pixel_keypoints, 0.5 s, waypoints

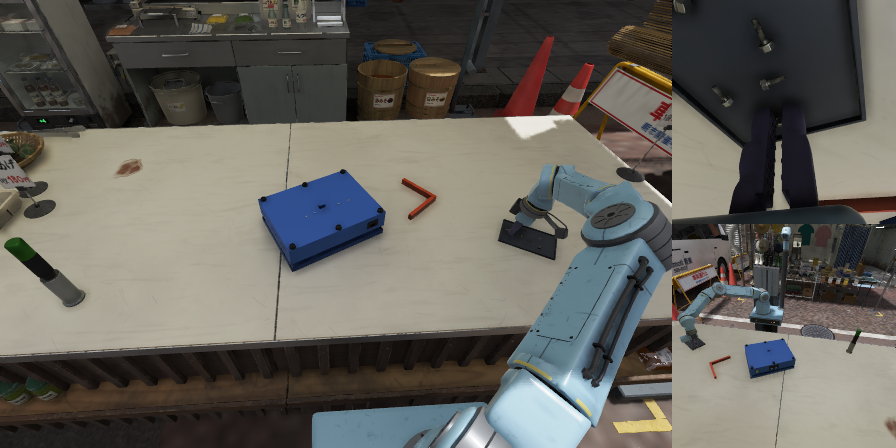R 515 17 936, -12 62 78, -61 57 -55, 6. Base. Camera 701, 0 -70 -72

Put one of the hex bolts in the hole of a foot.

R661434476652488452647491462 B500500500
